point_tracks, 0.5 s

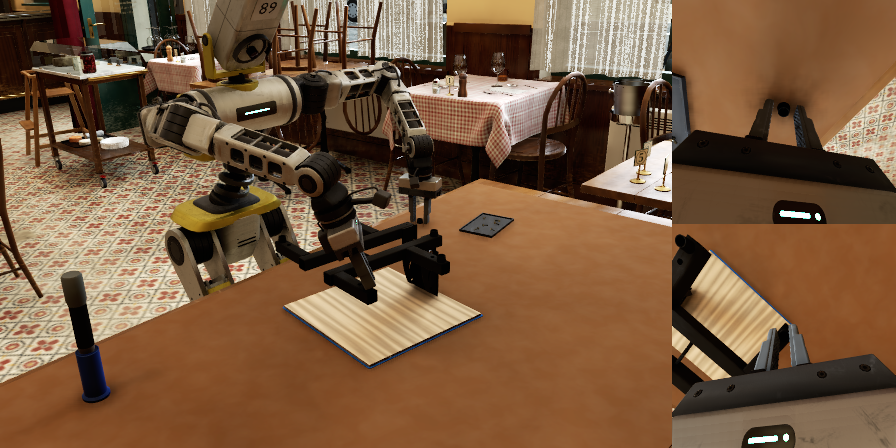R 56 95 1149, 41 85 33, 1 36 -93, 15. L 238 -17 1861, 4 93 37, -86 -15 48, 30. Base. Camera 690, -4 -93 -37
0: (338.8, 219.2, 1.109)
1: (366.3, 273.1, 1.166)
2: (367.3, 282.0, 1.133)
10: (419.1, 176.7, 1.817)
11: (410.7, 215.7, 1.873)
12: (427.0, 218.4, 1.849)
base: (0.000, 0.000, 0.000)

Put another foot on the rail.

0: (338.8, 221.1, 1.110)
1: (366.6, 276.7, 1.160)
2: (367.2, 281.8, 1.141)
